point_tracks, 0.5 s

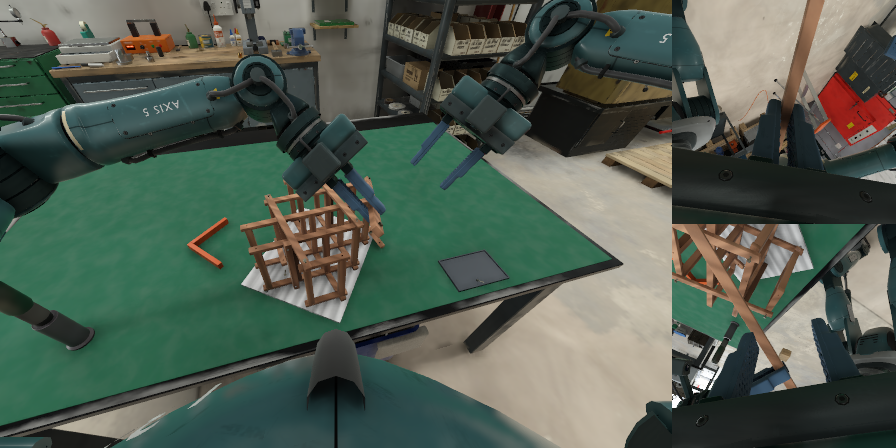R 156 -87 399, -55 69 46, 75 66 -9, 50. L 51 -20 350, 69 70 20, 72 -62 -30, 8. Base. Head 0 45. Camera 550, 0 -71 -71
0: (494.9, 100.5, 0.344)
1: (414.7, 155.2, 0.402)
2: (448.7, 182.9, 0.396)
10: (311.2, 144.1, 0.326)
11: (379.0, 202.1, 0.346)
12: (363.8, 214.9, 0.354)
base: (0.000, 0.000, 0.000)
head: (0.000, 0.784)

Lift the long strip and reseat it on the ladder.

0: (472.9, 104.5, 0.356)
1: (396.1, 154.8, 0.408)
2: (428.0, 183.1, 0.406)
10: (305.9, 155.2, 0.331)
11: (378.3, 209.5, 0.322)
12: (368.4, 220.1, 0.331)
